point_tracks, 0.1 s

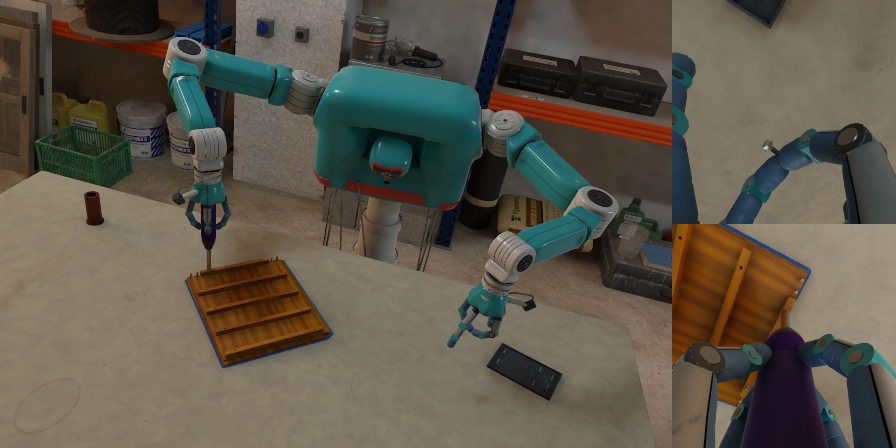R -308 3 1349, -11 84 53, -14 -54 83, 29, tips 0 -20 122, 21 0 122, 0 22 122, -21 0 122. L 298 239 1223, -26 84 47, 63 52 -58, 0, tips 0 5 111, 76 0 121, 0 -6 111, -76 0 122. Base. Camera 915, 12 -84 -53
0: (207.1, 180.2, 1.286)
1: (207.1, 229.6, 1.329)
2: (208.1, 218.8, 1.369)
3: (0.000, -0.020, 0.122)
4: (0.021, 0.000, 0.122)
5: (0.000, 0.022, 0.122)
6: (-0.021, 0.000, 0.122)
10: (492.5, 288.9, 1.166)
11: (474.5, 335.0, 1.217)
12: (467.5, 329.2, 1.228)
13: (0.000, 0.005, 0.111)
14: (0.076, 0.000, 0.121)
15: (0.000, -0.006, 0.111)
16: (-0.076, 0.000, 0.122)
base: (0.000, 0.000, 0.000)

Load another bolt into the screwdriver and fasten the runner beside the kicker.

0: (206.8, 181.5, 1.288)
1: (207.0, 229.0, 1.337)
2: (207.8, 221.4, 1.366)
3: (0.001, 0.004, 0.108)
4: (-0.013, -0.005, 0.099)
5: (0.005, -0.007, 0.104)
6: (0.010, -0.006, 0.103)
10: (480.1, 279.8, 1.172)
11: (458.6, 326.0, 1.218)
12: (454.1, 319.8, 1.233)
13: (0.000, 0.001, 0.108)
14: (0.076, 0.000, 0.122)
15: (0.000, 0.001, 0.106)
16: (-0.075, 0.000, 0.122)
